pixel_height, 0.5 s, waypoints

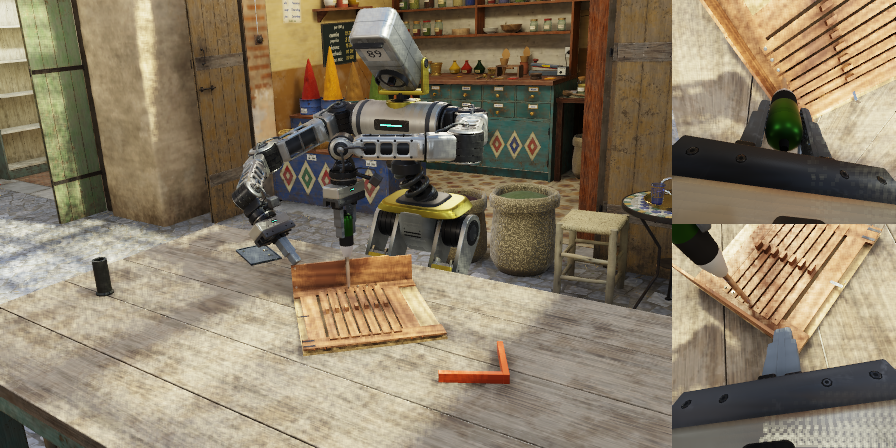R -139 575 1531, 56 71 -43, -60 0 -80, 0. L -6 504 1520, -1 100 -1, -60 -2 -80, 36. Base. Camera 677, -2 30 95, 100 6 0

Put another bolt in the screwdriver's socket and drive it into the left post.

R294259100500500500500 L344230173501500499490 B500500500
